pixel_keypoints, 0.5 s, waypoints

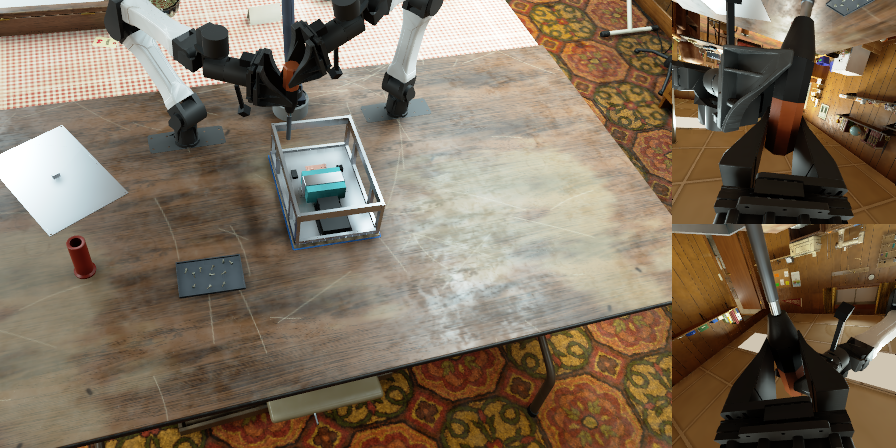R -105 -284 1546, 97 23 -7, 23 -75 62, 34. L -103 -319 1497, -83 55 -11, 52 69 -50, 34. Camera 2071, 9 -62 -78

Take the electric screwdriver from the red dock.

R402295499450322502455303498 L496240500457291501447274498
